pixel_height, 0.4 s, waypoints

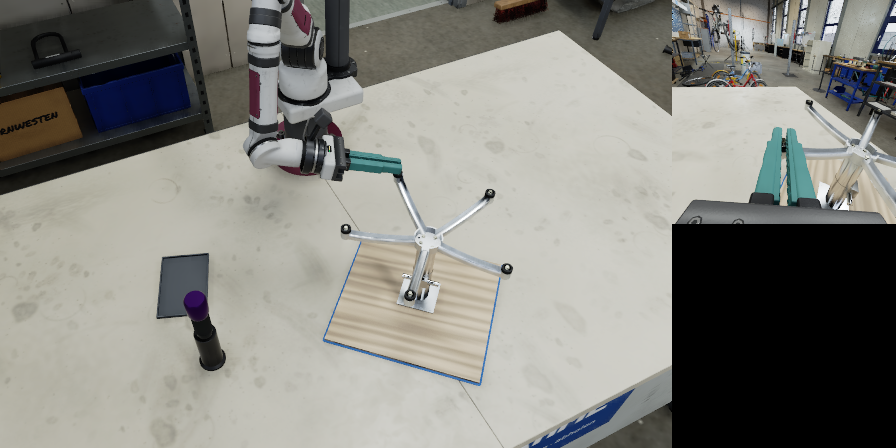R 108 792 836, 97 22 5, 6 -3 -100, 5. Camera 1014, 0 75 66, 100 0 0

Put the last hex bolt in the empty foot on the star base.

R394165219500500500495
